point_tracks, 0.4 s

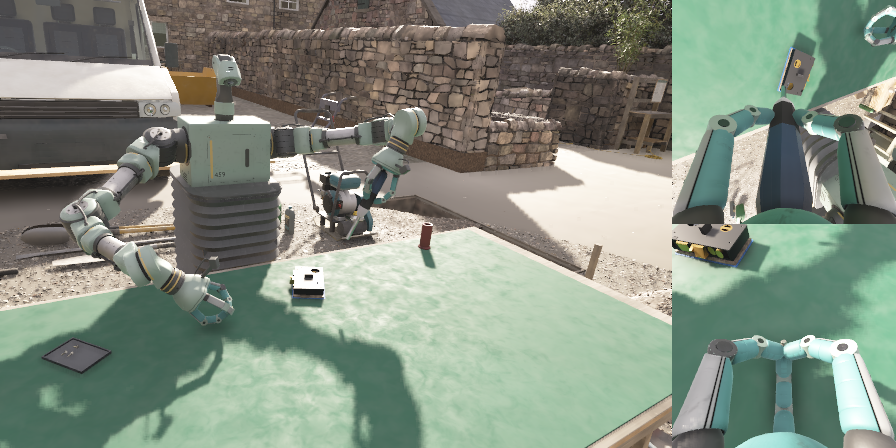R -263 220 1100, 69 54 49, -3 69 -72, 0, tips 0 -8 131, 7 4 131, -6 3 131. L 100 -80 1294, -46 87 17, -50 -10 -86, 26, tips 0 20 144, 18 -11 144, -19 -13 145. Base. Camera 650, 7 -93 -35
0: (187.9, 289.2, 1.041)
1: (229.8, 308.3, 1.107)
2: (228.2, 315.0, 1.092)
3: (0.000, -0.008, 0.131)
4: (0.007, 0.004, 0.131)
5: (-0.006, 0.003, 0.131)
10: (389.0, 158.8, 1.274)
11: (365.7, 194.4, 1.274)
12: (372.5, 196.8, 1.314)
13: (0.000, 0.020, 0.144)
14: (0.018, -0.011, 0.144)
15: (-0.019, -0.013, 0.145)
base: (0.000, 0.000, 0.000)

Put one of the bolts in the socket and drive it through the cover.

0: (191.2, 290.5, 1.047)
1: (233.5, 308.3, 1.112)
2: (232.4, 314.8, 1.098)
3: (0.000, -0.007, 0.131)
4: (0.004, 0.002, 0.129)
5: (-0.003, 0.002, 0.130)
10: (370.7, 167.8, 1.207)
11: (343.4, 202.9, 1.207)
12: (348.5, 205.6, 1.234)
13: (0.000, -0.004, 0.130)
14: (-0.016, 0.008, 0.116)
15: (0.017, 0.009, 0.116)
